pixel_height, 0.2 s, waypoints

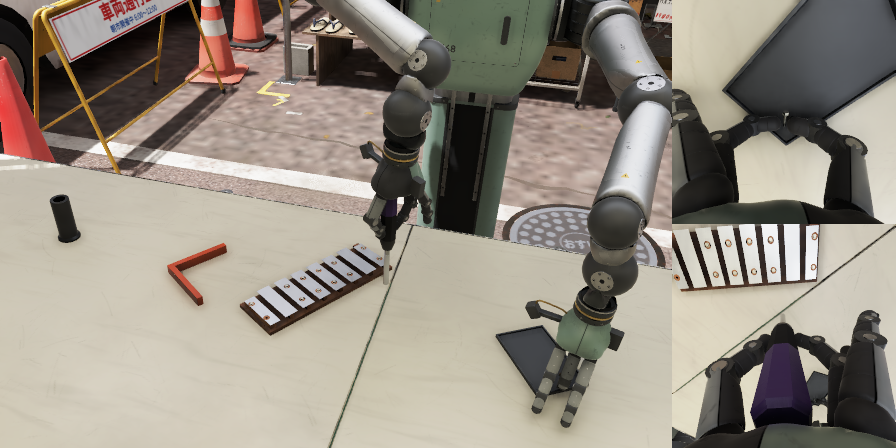R 101 633 941, -6 99 10, 76 -2 65, 21, tips 0 -21 144, 23 87 142, 0 17 145, -23 78 145. L 393 804 738, -7 100 1, 51 3 86, 6, tips 0 13 129, 23 -101 131, 0 -11 131, -23 -103 129. Base. Camera 808, 0 56 83, 100 -1 0

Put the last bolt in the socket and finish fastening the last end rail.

R388225176500500500485t500522491i500502498m500466480 L564377004500500500494t500495499i500498498m500505500r500500500 B500500500
